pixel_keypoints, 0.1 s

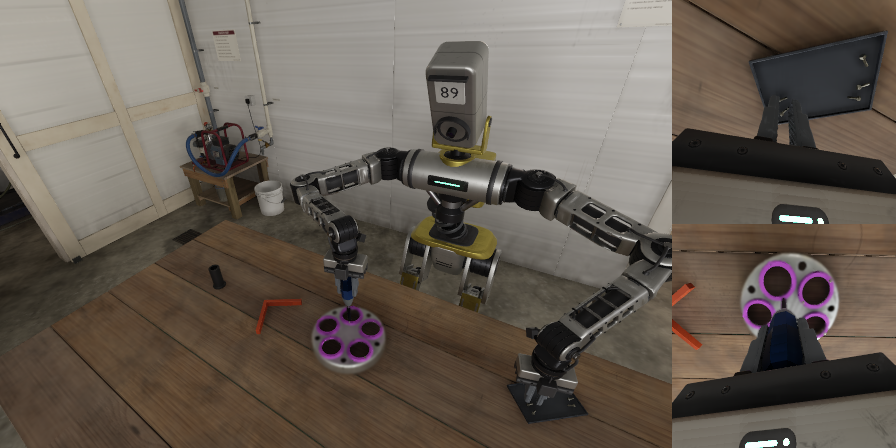R 33 188 954, 7 84 54, 94 12 -31, 34. L 478 420 807, 7 84 54, 95 12 -30, 14. Base. Camera 854, -7 -84 -54

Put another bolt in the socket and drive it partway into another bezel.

R509546502504593500518597503 L708711501703762497687752505 B500500500
